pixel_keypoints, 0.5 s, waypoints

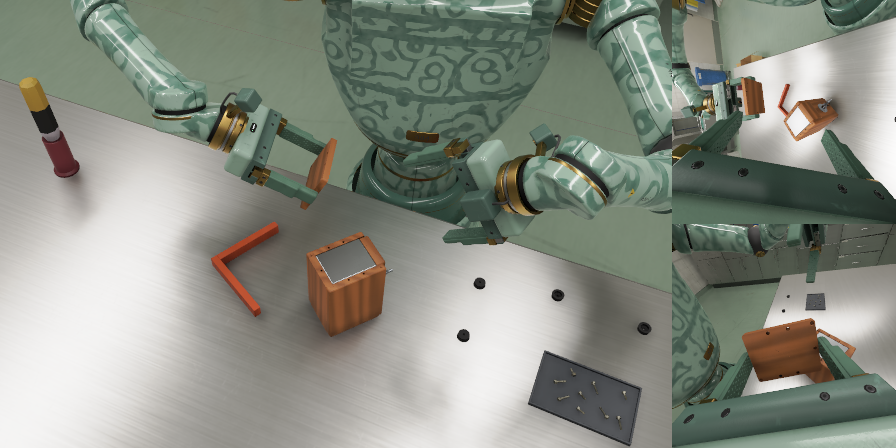R -33 -77 969, 88 41 25, -16 73 -66, 89. L 130 -33 875, -64 8 76, 48 82 31, 110. Base. Camera 933, 0 -63 -78

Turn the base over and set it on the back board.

R408373488497382456482440449 L635443495569509490541374482 B500500500
